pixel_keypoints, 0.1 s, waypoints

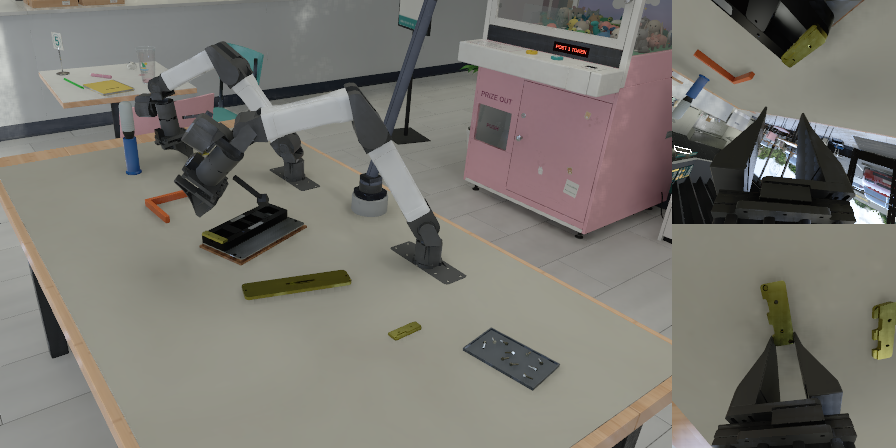R -482 -232 1986, 8 85 53, 62 37 -69, 24. L -302 -39 1379, -63 47 63, -22 66 -72, 42. Camera 723, 3 -89 -45

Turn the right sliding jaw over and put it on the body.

R346343500352392498356396502 L402435491365477494371449484
